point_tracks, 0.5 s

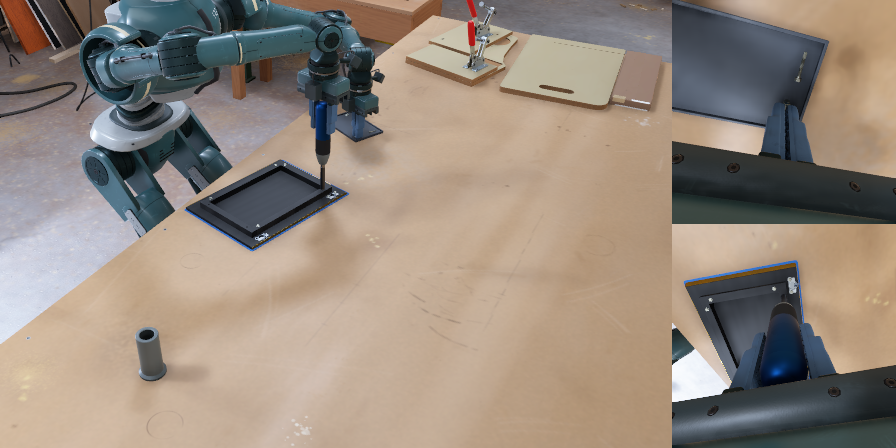R -29 -220 1699, -2 83 56, 78 37 -50, 35. L 58 -246 2047, -1 82 57, 59 47 -65, 2. Base. Camera 991, 2 -82 -58
0: (322.6, 73.8, 1.632)
1: (312.5, 120.5, 1.713)
2: (331.5, 127.9, 1.686)
10: (358.1, 90.5, 1.978)
11: (359.3, 133.1, 2.040)
12: (354.3, 129.9, 2.054)
base: (0.000, 0.000, 0.000)

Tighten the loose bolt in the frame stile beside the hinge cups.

0: (323.2, 76.0, 1.634)
1: (318.8, 124.7, 1.707)
2: (325.8, 127.4, 1.697)
10: (358.2, 90.8, 1.978)
11: (359.1, 133.3, 2.041)
12: (354.6, 130.4, 2.054)
